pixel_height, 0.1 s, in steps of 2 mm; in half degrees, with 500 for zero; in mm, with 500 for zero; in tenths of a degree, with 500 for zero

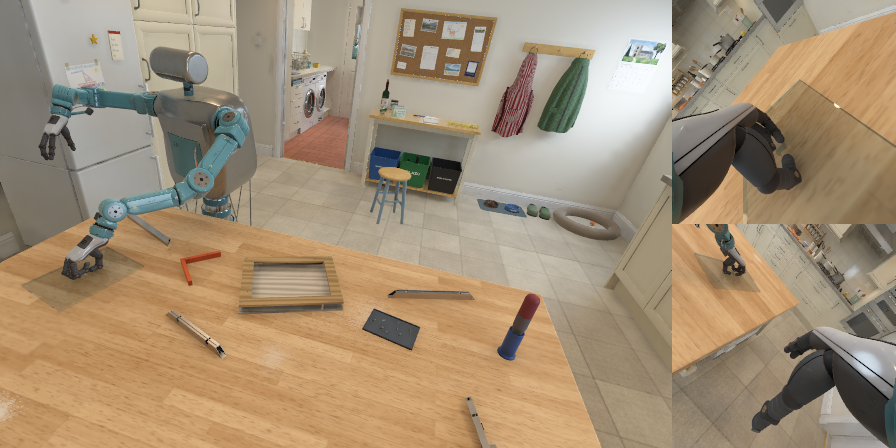R -1019 518 1312, -1 100 0, -9 0 -100, 96, tips 15 -12 123, 21 106 124, 4 106 125. L -701 737 858, -3 100 -5, 47 5 88, 12, tips 17 -28 105, 18 -66 108, 6 -43 74. Base. Camera 1501, 5 48 87, 99 -10 0

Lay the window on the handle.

R061151491t500500500 L086276380500500500494t500496501i500505500m500500501 B500500500
